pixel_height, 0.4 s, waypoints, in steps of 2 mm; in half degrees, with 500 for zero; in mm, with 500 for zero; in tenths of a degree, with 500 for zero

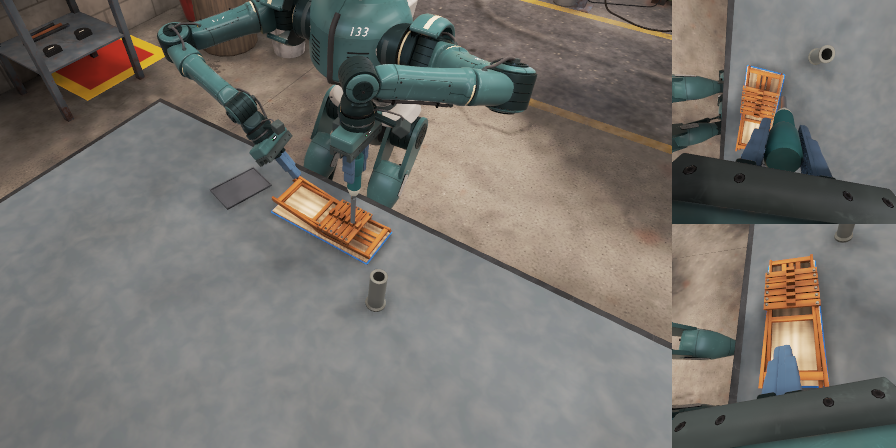R -106 828 878, 59 76 -27, -42 0 -91, 0. L 39 641 686, 0 100 1, -56 1 -83, 34. Base. Camera 1704, 0 76 65, 100 0 0

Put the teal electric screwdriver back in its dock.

R248138453516499534501 L385214533500500500466 B500500500
